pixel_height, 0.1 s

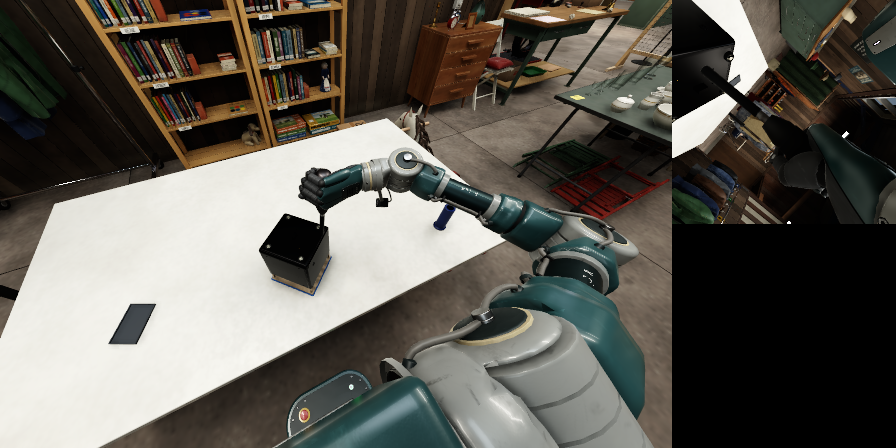R -83 330 374, -88 1 48, -47 12 -87, 0, tips 37 65 102, 20 35 72, 5 34 71, -9 29 67, -20 29 66. Base. Head -25 52. Camera 715, 0 79 61, 100 0 0

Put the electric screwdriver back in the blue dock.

R317170382501511505500t497507496i501507483m499510482r498513483l498510481 B500500500
